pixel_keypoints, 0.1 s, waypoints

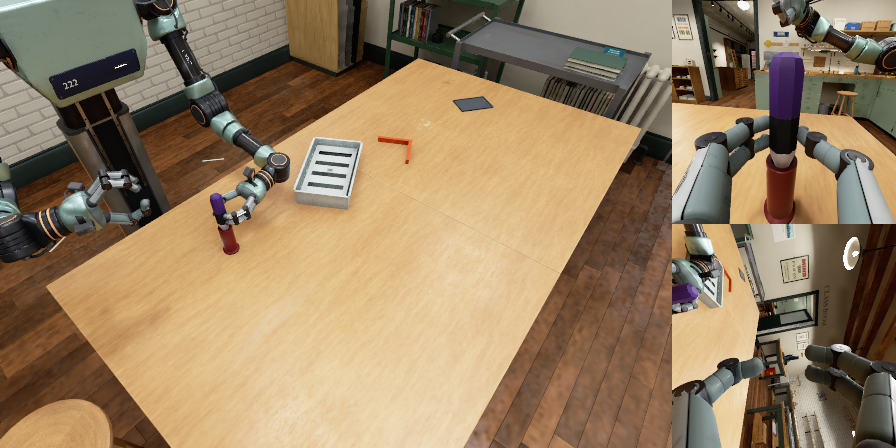R -384 -63 776, 88 -38 30, 2 -59 -81, 40, tips 0 -29 129, 12 28 131, -12 28 131. L -307 -25 1057, -56 63 -54, -82 -40 40, 24, tips 0 21 145, 12 -21 146, -12 -21 146. Base. Camera 877, -1 -69 -72

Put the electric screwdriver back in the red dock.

R245485500316467503302434497t500500501i500500500m500500500 L418449503384483501392490506t500477491i500518493m500518493 B500500500
